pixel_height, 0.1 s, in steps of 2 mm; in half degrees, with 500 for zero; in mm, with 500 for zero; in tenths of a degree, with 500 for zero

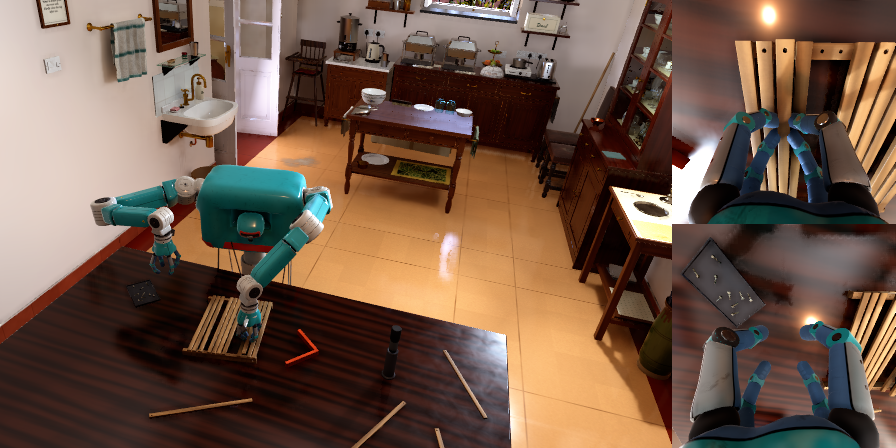R -549 1140 1594, 1 100 0, 67 0 -75, 50, tips 0 -31 123, 32 0 123, 0 32 123, -32 0 123. L -207 1267 1383, -1 100 -4, -76 -3 -65, 13, tips 0 14 121, 14 0 121, 0 -13 121, -12 0 121. Base. Camera 2069, 4 49 87, 100 -8 0

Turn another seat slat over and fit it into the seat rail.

R165267465500500500501t500500500i500500500m500501500r499500500 L249337401500500500496t500499499i498500499m499502499r502500499 B500500500
